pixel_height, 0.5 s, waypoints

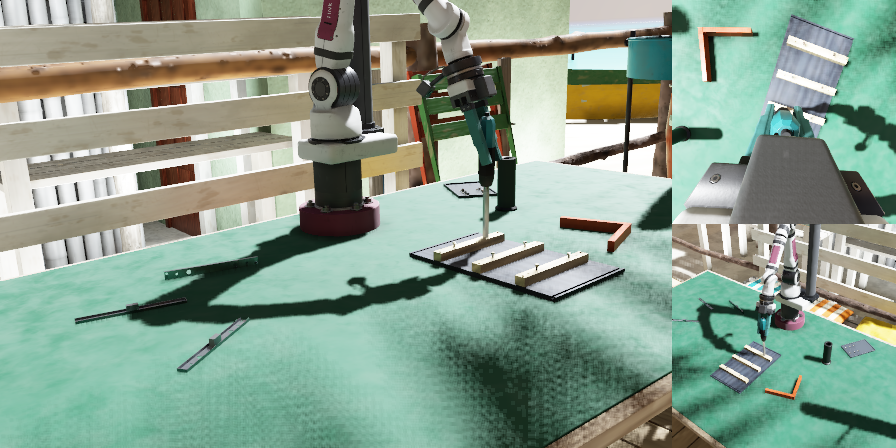R 260 223 1223, 26 94 -21, -63 0 -77, 27. Camera 396, -1 26 96, 100 5 0

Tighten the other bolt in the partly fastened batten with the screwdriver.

R494155174508500504473
